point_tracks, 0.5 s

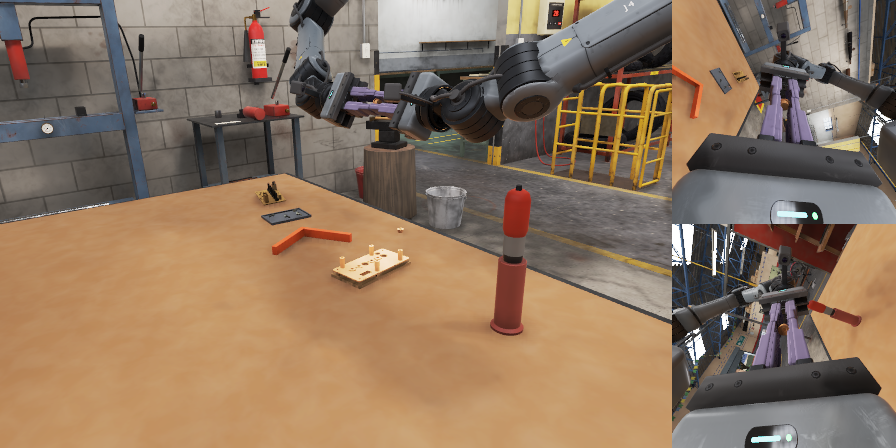R 67 -218 843, 53 25 -81, -38 92 4, 15. L 80 -211 822, -53 -26 80, 38 -92 -4, 12. Base. Camera 400, -4 -94 -33
0: (336.5, 99.1, 0.940)
1: (376.1, 92.5, 0.842)
2: (368.5, 110.9, 0.843)
10: (428.6, 106.7, 0.726)
11: (384.5, 93.9, 0.822)
12: (377.5, 110.9, 0.823)
base: (0.000, 0.000, 0.000)

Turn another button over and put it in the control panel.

0: (336.5, 99.0, 0.940)
1: (375.9, 92.9, 0.842)
2: (368.6, 110.4, 0.843)
10: (429.5, 106.8, 0.724)
11: (387.0, 89.9, 0.820)
12: (376.5, 115.0, 0.822)
